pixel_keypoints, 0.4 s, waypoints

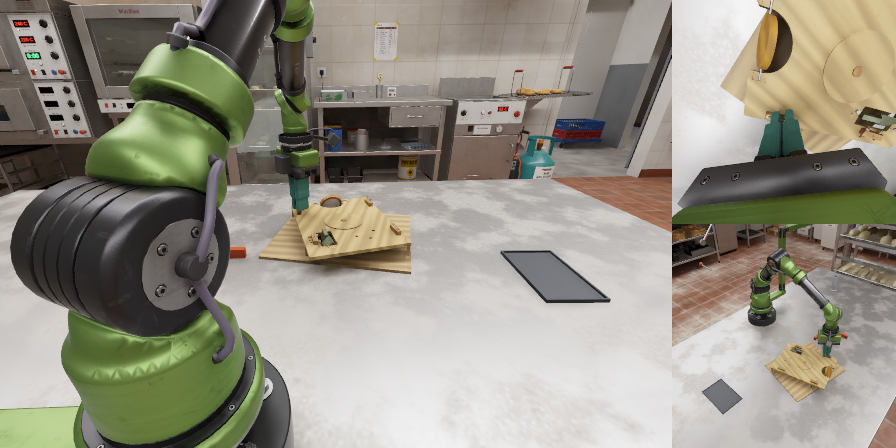R -80 -46 698, 2 90 43, 64 32 -70, 6. Camera 314, -1 -90 -43

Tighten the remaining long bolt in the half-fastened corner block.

R461388498461465504467472492
